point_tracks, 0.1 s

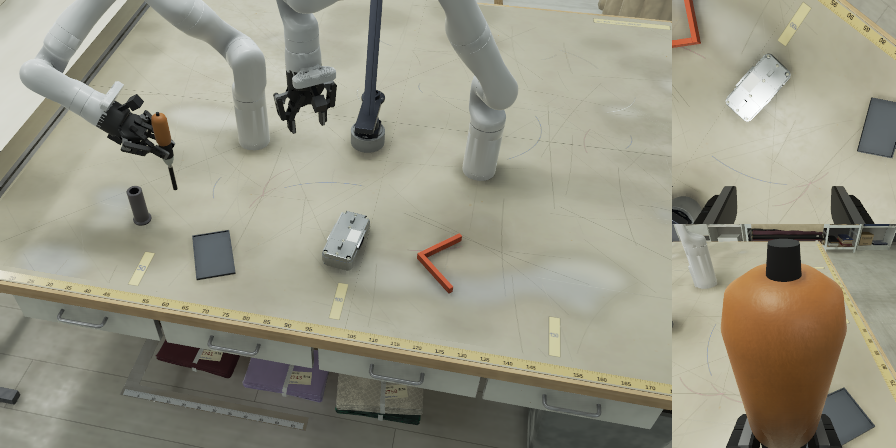R -413 -185 1663, 83 49 26, -21 71 -67, 30. L -64 -228 1546, 2 70 71, -92 29 -26, 62. Camera 1328, -1 -69 -72
0: (114.5, 118.3, 1.632)
1: (164.6, 138.4, 1.680)
2: (156.7, 151.7, 1.646)
10: (303.2, 73.2, 1.460)
11: (288.7, 124.4, 1.535)
12: (323.4, 114.8, 1.556)

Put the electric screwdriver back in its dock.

0: (93.2, 115.7, 1.634)
1: (141.5, 139.7, 1.671)
2: (138.1, 145.0, 1.658)
10: (303.2, 73.1, 1.460)
11: (288.7, 124.4, 1.535)
12: (323.4, 114.8, 1.556)
